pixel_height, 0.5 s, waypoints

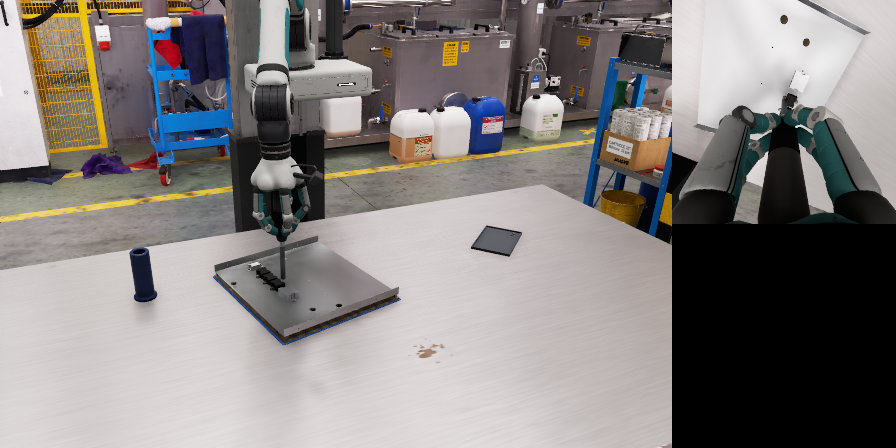R -113 496 1112, 3 100 -3, -100 3 -3, 22, tips 0 -20 146, 18 -11 146, 14 13 145, -6 17 145, -18 -1 145. Base. Camera 650, 0 40 91, 100 0 0

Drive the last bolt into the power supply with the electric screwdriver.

R280216174501500500501t500532476i459519461m472468463r520465465l542505464 B500500500
